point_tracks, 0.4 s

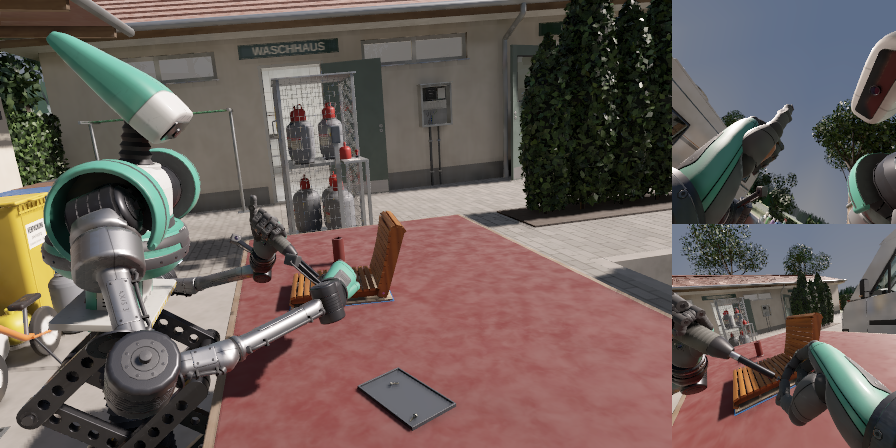R -28 138 1058, -35 35 87, 63 -60 50, 0, tips 18 42 106, 19 54 107, 6 45 62, -10 43 56, -22 42 51. L -192 4 1036, -24 -10 -97, -59 80 6, 0, tips 67 -95 79, 22 -47 80, 5 -43 78, -11 -40 76, -29 -47 78. Base. Camera 481, -9 -97 -22
0: (341.6, 268.9, 0.954)
1: (319.9, 285.7, 1.053)
2: (325.5, 280.0, 1.063)
3: (0.018, 0.042, 0.106)
4: (0.019, 0.054, 0.107)
5: (0.006, 0.045, 0.062)
6: (-0.010, 0.043, 0.056)
7: (-0.022, 0.042, 0.051)
10: (269.7, 229.7, 1.152)
11: (247.0, 228.4, 1.037)
12: (252.2, 221.2, 1.036)
13: (0.067, -0.095, 0.079)
14: (0.022, -0.047, 0.080)
15: (0.005, -0.043, 0.078)
16: (-0.011, -0.040, 0.076)
17: (-0.029, -0.047, 0.078)
base: (0.000, 0.000, 0.000)

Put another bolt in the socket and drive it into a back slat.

0: (341.7, 266.7, 0.959)
1: (319.7, 285.1, 1.057)
2: (324.2, 278.4, 1.067)
3: (0.020, 0.058, 0.094)
4: (0.022, 0.039, 0.096)
5: (0.006, 0.045, 0.063)
6: (-0.010, 0.042, 0.056)
7: (-0.021, 0.041, 0.051)
10: (269.7, 229.2, 1.152)
11: (246.9, 228.2, 1.037)
12: (252.0, 221.0, 1.035)
13: (0.065, -0.095, 0.079)
14: (0.022, -0.047, 0.076)
15: (0.005, -0.044, 0.074)
16: (-0.012, -0.041, 0.073)
17: (-0.029, -0.047, 0.077)
